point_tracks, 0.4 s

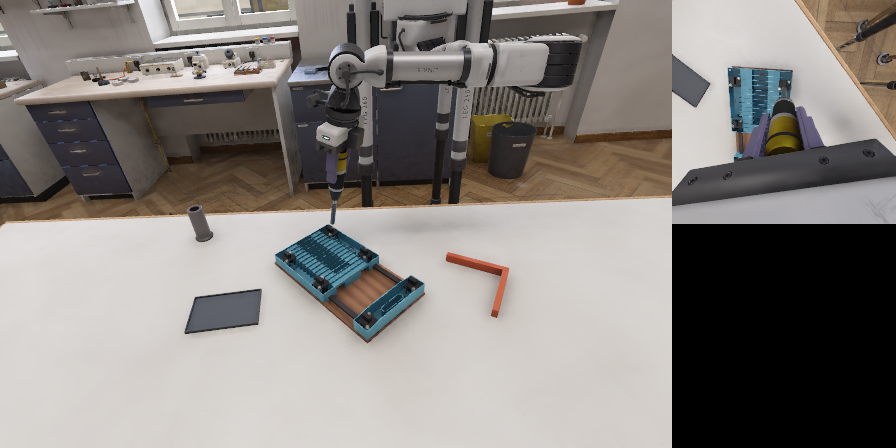R 2 -112 782, -8 75 66, 53 -53 67, 33. Base. Camera 573, -8 -81 -58
0: (341.0, 120.1, 0.703)
1: (329.5, 177.1, 0.764)
2: (342.4, 166.6, 0.800)
base: (0.000, 0.000, 0.000)

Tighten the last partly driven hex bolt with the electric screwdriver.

0: (319.2, 119.2, 0.711)
1: (322.5, 175.0, 0.774)
2: (328.0, 171.1, 0.787)
